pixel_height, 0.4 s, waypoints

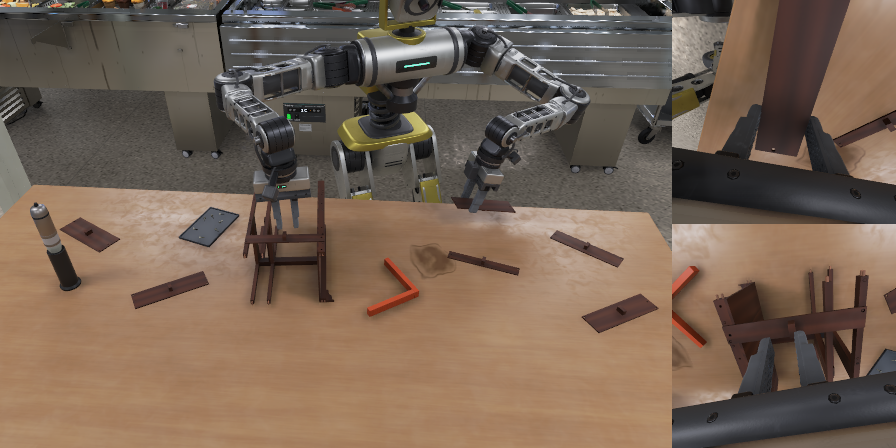R -114 690 906, 4 100 1, -100 4 -9, 24. L 339 813 1147, -23 97 -1, 17 3 -98, 48. Base. Camera 888, -1 61 79, 100 1 0

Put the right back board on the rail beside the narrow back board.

R313206221501455475500 L461190103514442525490 B500500500
